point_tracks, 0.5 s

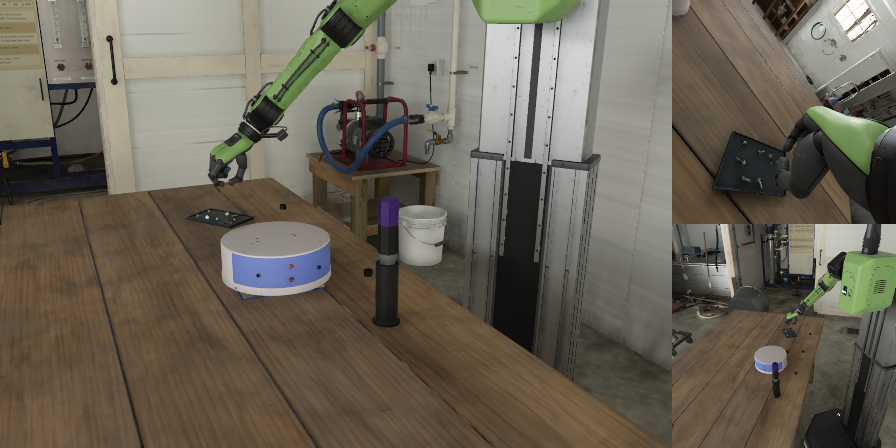R -280 -95 1676, -18 88 44, -78 14 -61, 4, tips 18 33 106, 18 61 108, 6 43 74, -10 40 66. Base. Camera 508, -1 -95 -31
0: (230.0, 141.4, 1.623)
1: (228.8, 185.0, 1.683)
2: (220.6, 186.0, 1.669)
3: (0.018, 0.033, 0.106)
4: (0.018, 0.061, 0.108)
5: (0.006, 0.043, 0.074)
6: (-0.010, 0.040, 0.066)
base: (0.000, 0.000, 0.000)

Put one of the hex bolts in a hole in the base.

0: (231.0, 152.0, 1.631)
1: (229.8, 195.0, 1.691)
2: (221.6, 196.1, 1.676)
